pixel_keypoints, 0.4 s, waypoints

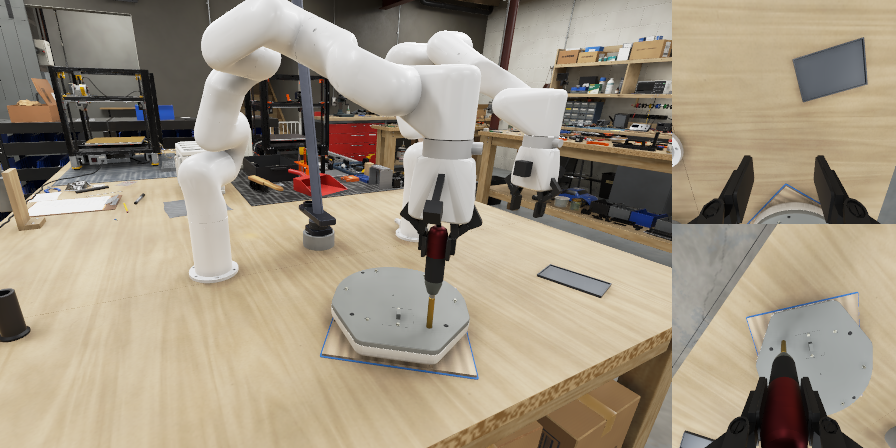R 175 33 623, 0 94 33, -92 -13 37, 33. L 495 -48 933, -1 94 34, 44 31 -84, 60. Camera 456, 2 -94 -34

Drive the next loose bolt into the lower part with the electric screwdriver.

R607431502604534515592531495 L698402500703477500676465500
